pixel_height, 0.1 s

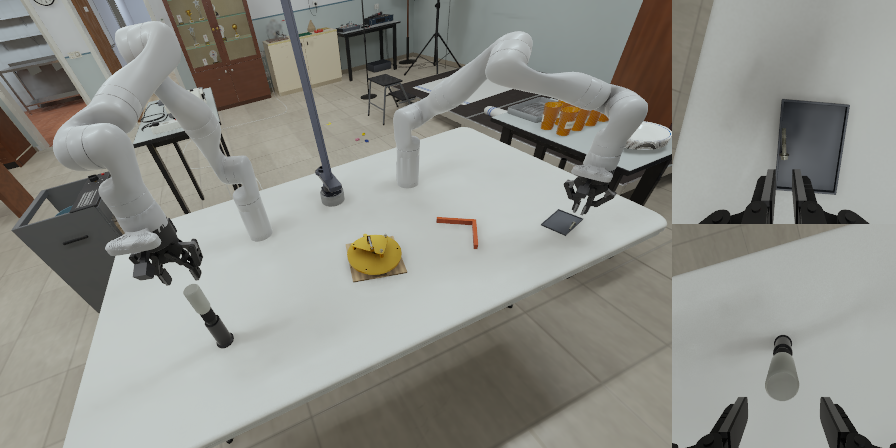R -418 473 467, 0 100 0, -99 0 -11, 60. L 685 671 789, 1 100 0, -66 1 75, 14. Camera 749, -9 63 78, 99 14 0

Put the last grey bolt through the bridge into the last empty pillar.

R179273277 L580206076
